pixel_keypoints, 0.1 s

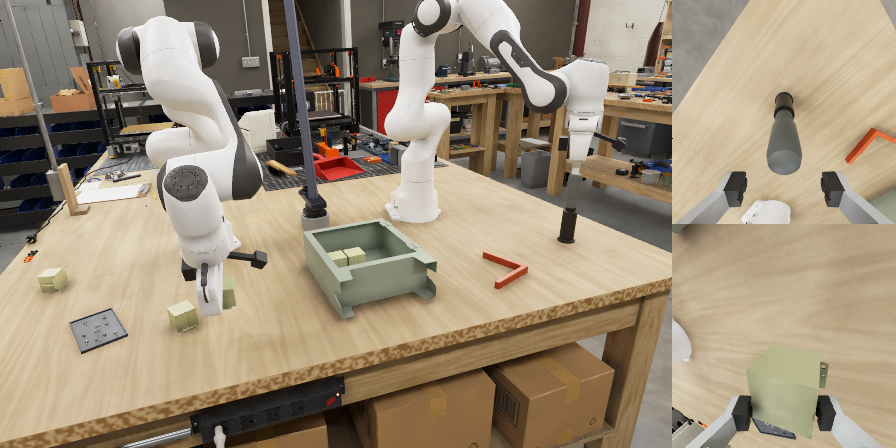R -244 126 913, -2 69 72, 16 71 -68, 51. L 681 -164 1263, 5 93 37, -47 35 -81, 62. Camera 582, -5 -93 -37

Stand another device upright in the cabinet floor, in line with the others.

R395513522402552517404589524 L744349500737418500738407500
